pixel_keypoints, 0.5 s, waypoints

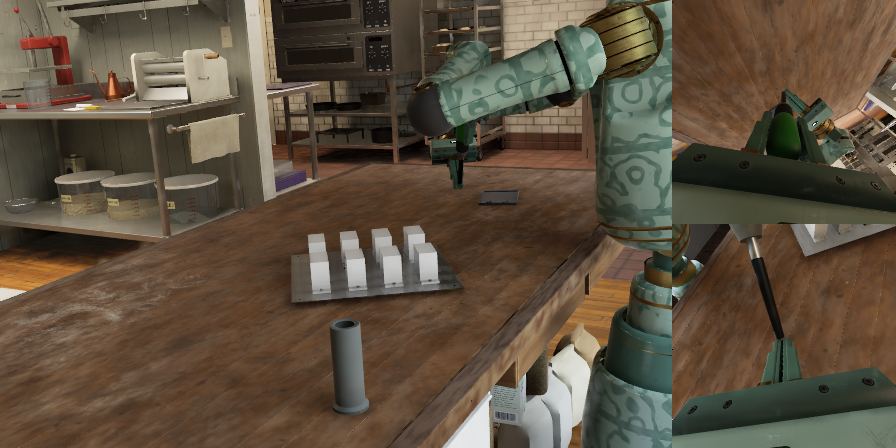R 299 -100 1881, 4 86 -51, -100 7 4, 2. L 285 -203 1735, 7 63 77, -52 -64 57, 34. Base. Camera 476, -7 -97 -25

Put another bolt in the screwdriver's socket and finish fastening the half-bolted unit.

R615378500623437500617438500 L628309504621365499628373510
